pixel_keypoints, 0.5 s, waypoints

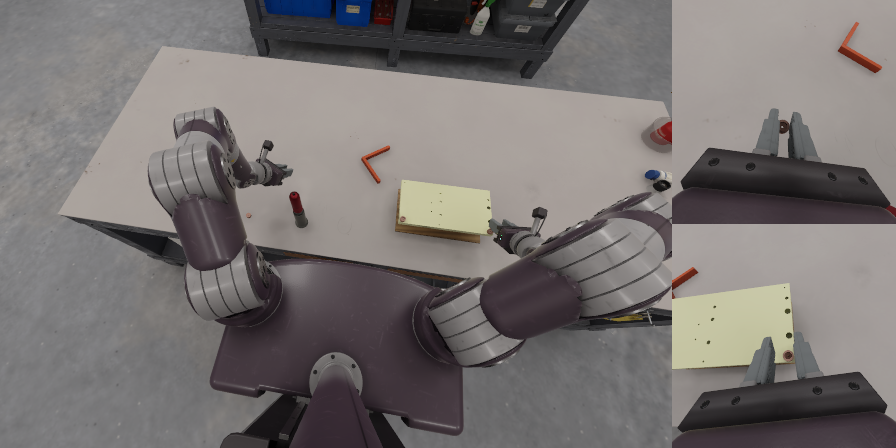R 509 1 859, 5 -38 93, 100 6 -3, 28. L -177 -192 984, 42 -22 88, 79 56 -23, 18. Base. Camera 942, 0 -40 -92

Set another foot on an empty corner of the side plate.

R683524500 L466391398492402404488396403 B500500500
